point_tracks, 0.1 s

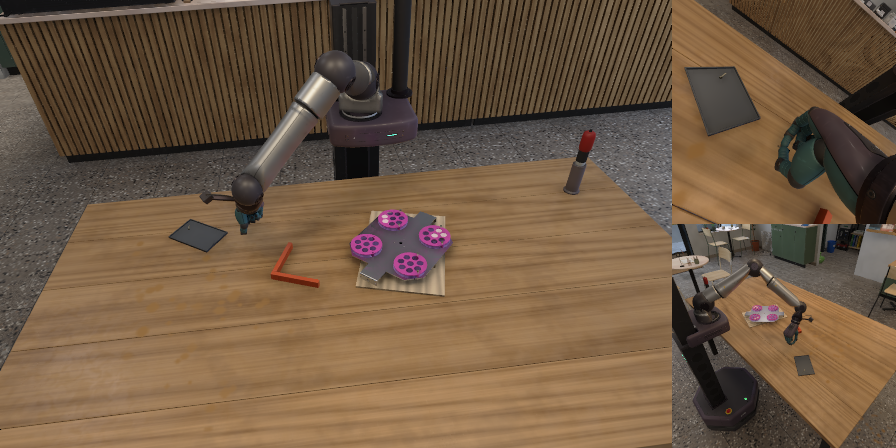R -262 20 1329, -9 81 58, -15 -58 80, 0, tips 18 39 106, 19 52 108, 6 43 72, -10 41 64, -21 40 57. Base. Camera 877, -4 -78 -62
0: (241.8, 194.2, 1.260)
1: (243.0, 232.0, 1.321)
2: (243.1, 227.8, 1.337)
3: (0.018, 0.039, 0.106)
4: (0.019, 0.052, 0.108)
5: (0.006, 0.043, 0.072)
6: (-0.010, 0.041, 0.064)
7: (-0.021, 0.040, 0.057)
base: (0.000, 0.000, 0.000)

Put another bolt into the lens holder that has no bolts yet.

0: (261.2, 192.6, 1.248)
1: (266.3, 230.5, 1.311)
2: (266.6, 226.2, 1.327)
3: (0.018, 0.040, 0.106)
4: (0.019, 0.050, 0.108)
5: (0.006, 0.043, 0.071)
7: (-0.021, 0.040, 0.058)
